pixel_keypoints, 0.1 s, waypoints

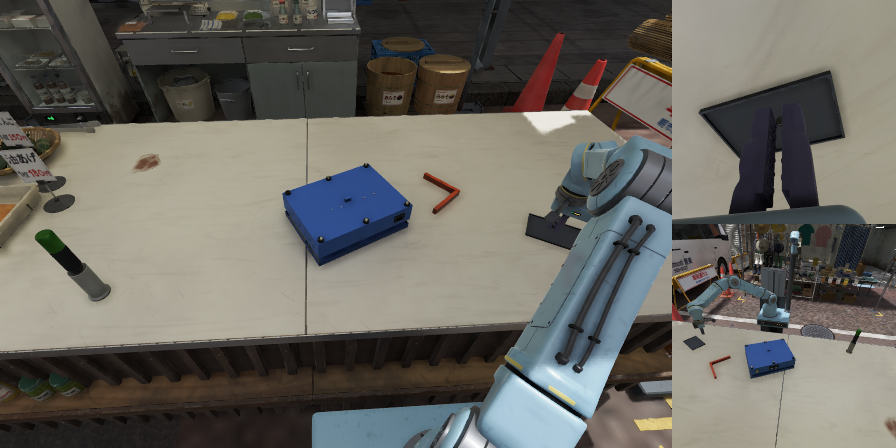R 561 2 833, 1 70 71, -81 -41 42, 6. Base. Camera 681, 0 -70 -72

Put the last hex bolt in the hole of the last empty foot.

R738446500718502502711497498 B500592500
